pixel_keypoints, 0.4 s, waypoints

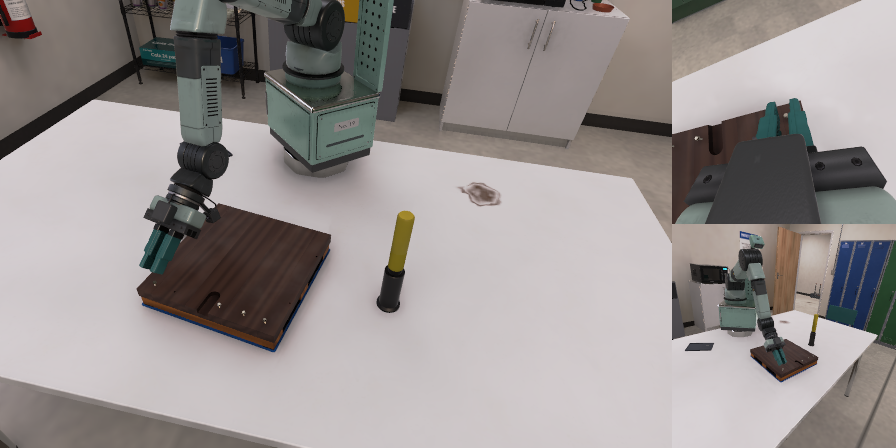R -341 76 797, -37 92 -15, -90 -31 30, 15. Camera 684, 5 -76 -65

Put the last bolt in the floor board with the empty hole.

R350429529330517548319506552
